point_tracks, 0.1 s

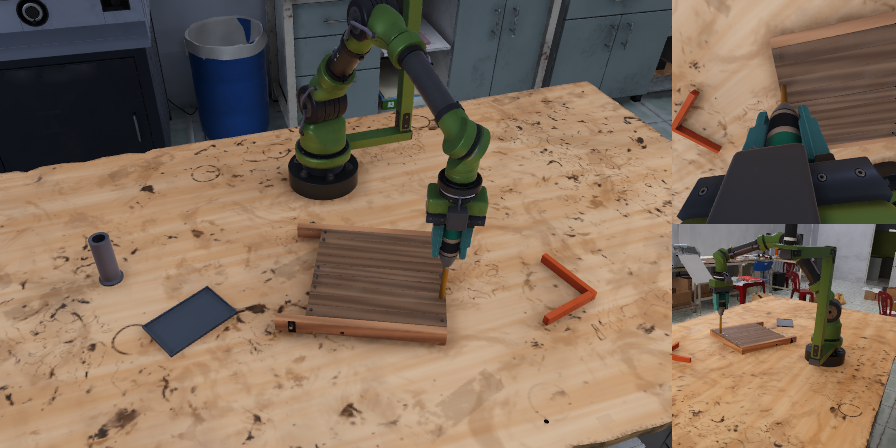R 197 43 1046, 0 77 64, -99 -6 8, 35. Camera 857, 0 -77 -64
0: (456.9, 192.2, 0.970)
1: (464.3, 248.6, 1.044)
2: (432.1, 246.4, 1.049)

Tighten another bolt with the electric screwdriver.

0: (456.1, 194.2, 0.974)
1: (453.7, 249.6, 1.049)
2: (441.7, 248.8, 1.051)
